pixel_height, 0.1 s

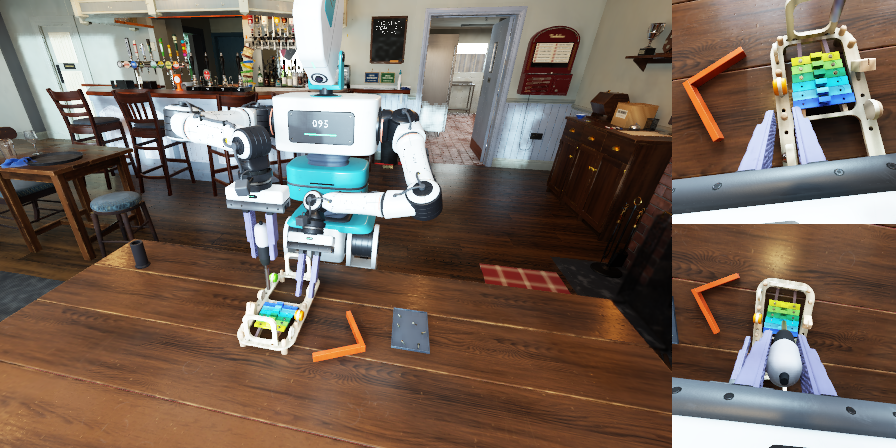R -166 399 647, 0 100 1, -98 0 21, 34. L -83 573 716, -11 85 -52, -98 0 21, 25. Base. Camera 644, 0 45 89, 100 -1 0

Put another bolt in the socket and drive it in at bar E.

R273246267500500500490 L322294069525500495494
